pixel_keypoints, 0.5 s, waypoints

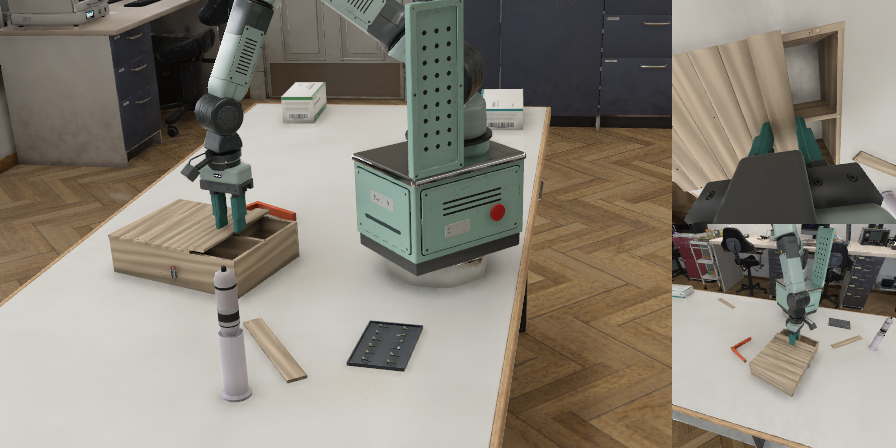R -209 -2 1853, 6 93 37, 86 14 -48, 34. Camera 772, -5 -93 -37

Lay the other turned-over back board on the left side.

R389416502385498501405503502
